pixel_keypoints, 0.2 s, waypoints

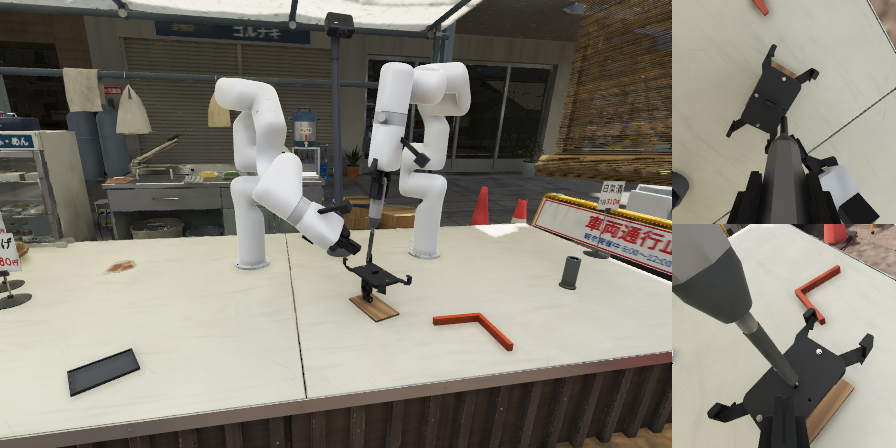R 39 58 874, 81 55 19, -22 60 -77, 0. L 108 -88 823, -11 96 27, -50 18 -85, 30. Camera 491, 2 -96 -29

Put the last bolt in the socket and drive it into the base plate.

R474496525512528516510536520 L540374499534449517536447487
